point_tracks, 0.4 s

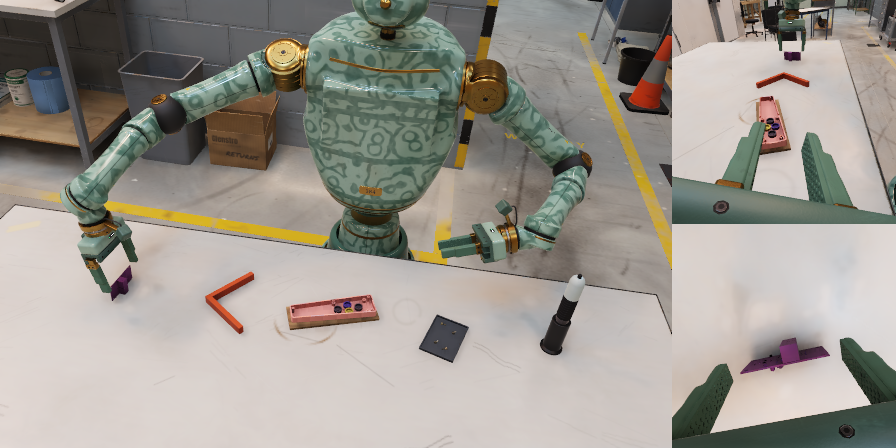R -499 110 1333, 14 81 56, -28 58 -76, 98. L 243 55 1286, -98 17 7, 1 -36 93, 35. Base. Camera 1739, 5 -79 -61
0: (99.0, 228.8, 1.265)
1: (132.4, 255.0, 1.378)
2: (103.2, 288.0, 1.288)
10: (498.4, 238.6, 1.277)
11: (442.2, 243.0, 1.311)
12: (446.4, 252.9, 1.260)
base: (0.000, 0.000, 0.000)

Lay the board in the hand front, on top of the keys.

0: (101.7, 236.6, 1.280)
1: (134.8, 262.1, 1.392)
2: (106.0, 295.0, 1.302)
10: (498.4, 238.6, 1.277)
11: (442.2, 243.0, 1.311)
12: (446.4, 253.0, 1.260)
